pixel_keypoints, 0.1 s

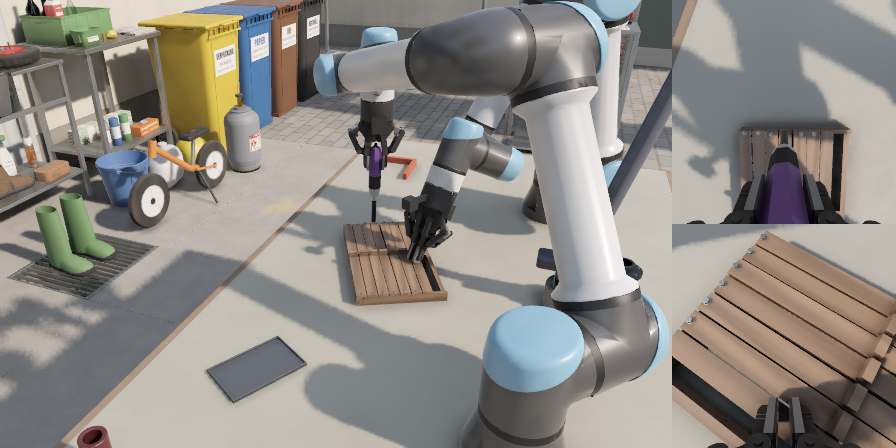R 179 58 1253, -33 92 19, -61 -36 70, 9. L 93 -153 1346, 0 87 49, 100 -4 6, 28. Camera 1454, -2 -88 -47

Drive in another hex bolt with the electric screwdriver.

R599467502585547501574538504 L540331501546403500530404501
